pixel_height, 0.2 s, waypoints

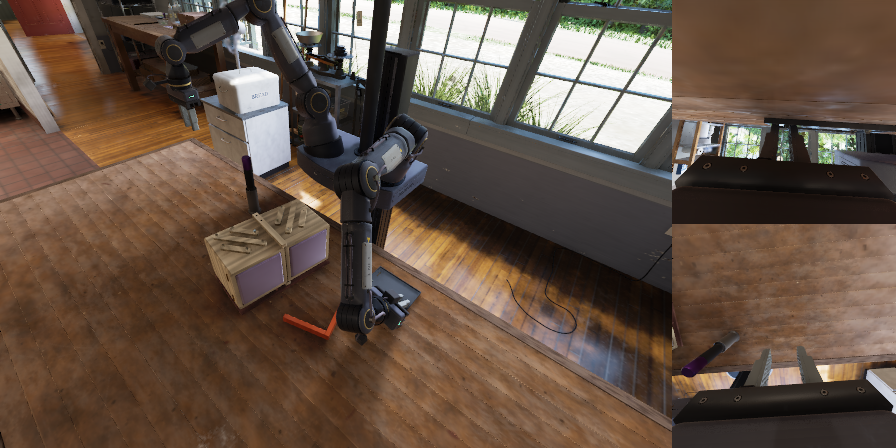R -473 434 993, 0 100 0, -76 0 65, 36. L 219 707 497, 66 50 56, -64 0 77, 13. Base. Camera 725, 3 65 76, 100 -5 0

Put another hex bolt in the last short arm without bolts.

R190124291 L401300015500500500500 B500500500
